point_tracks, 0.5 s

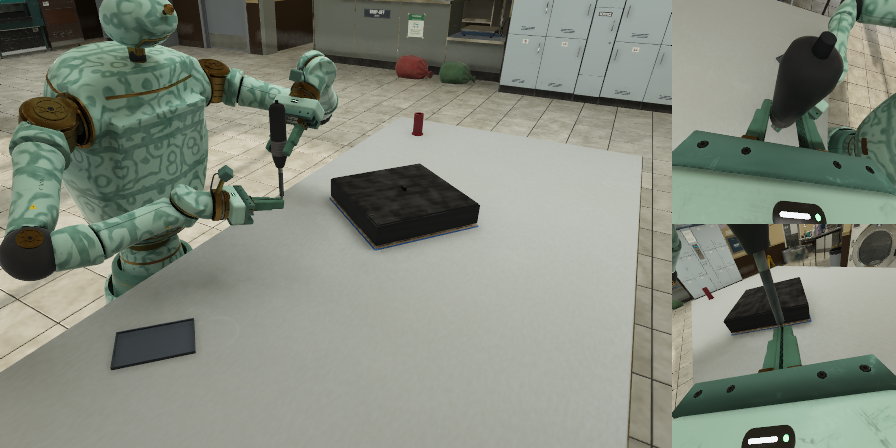R -135 -48 1078, 88 -5 46, 43 45 -78, 2. L -124 -167 1018, -38 89 -25, -87 -25 43, 35. Base. Camera 1407, 0 -87 -50
0: (225.4, 203.8, 1.022)
1: (275.2, 200.3, 1.086)
2: (278.4, 204.2, 1.070)
10: (300.2, 101.7, 1.048)
11: (268.3, 144.6, 1.029)
12: (288.7, 149.1, 1.006)
base: (0.000, 0.000, 0.000)

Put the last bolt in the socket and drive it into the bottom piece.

0: (225.2, 203.6, 1.022)
1: (275.1, 200.3, 1.086)
2: (278.0, 203.9, 1.070)
10: (300.4, 103.4, 1.050)
11: (270.1, 146.6, 1.030)
12: (287.2, 150.3, 1.010)
